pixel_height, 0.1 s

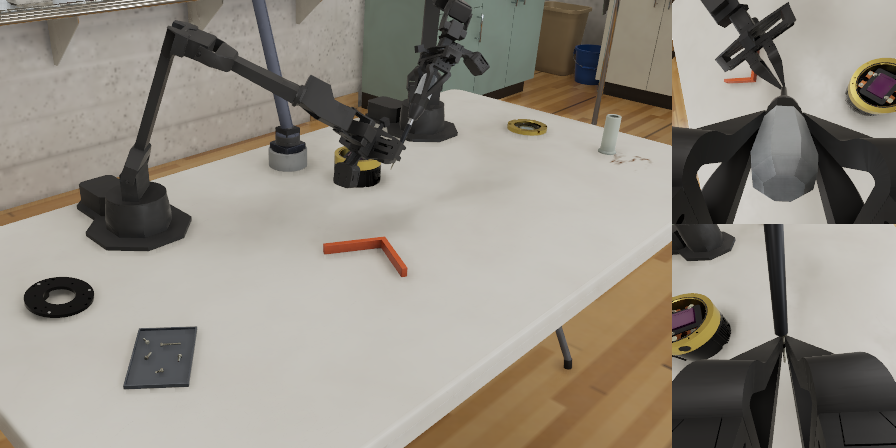R 134 578 1462, 54 63 56, 73 -1 -68, 2. L 199 454 1535, -38 82 -43, -28 34 90, 33. Camera 703, 1 45 89, 100 -2 0

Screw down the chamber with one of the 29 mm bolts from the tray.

R391159125500500501498 L422095249500500500496
